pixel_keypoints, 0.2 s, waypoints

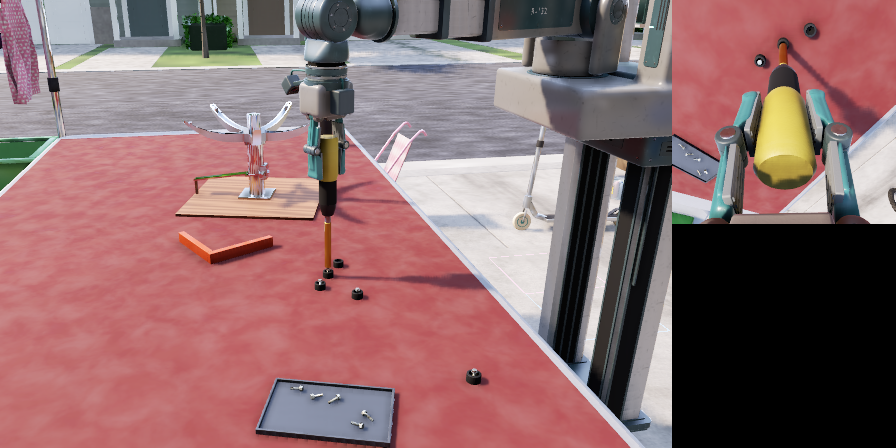R -15 -91 960, 0 93 37, 75 -24 62, 34. Base. Camera 456, 0 -93 -36

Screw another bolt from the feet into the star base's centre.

R490304502480420506499413497 B500500500
